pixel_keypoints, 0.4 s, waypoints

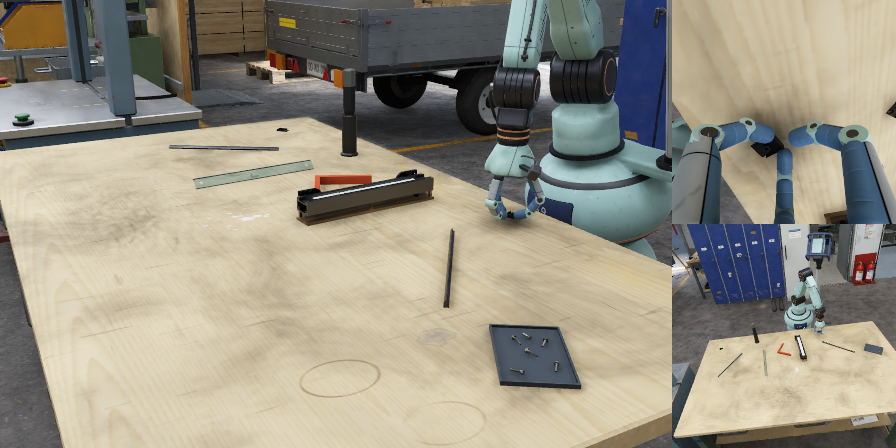R 332 -12 1410, 1 94 34, -96 -9 26, 20, tips 0 -20 133, 12 7 131, -16 10 133. Base. Camera 489, -1 -94 -34

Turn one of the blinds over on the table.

R675399499676489502662487497t500503498i500500500m503496498
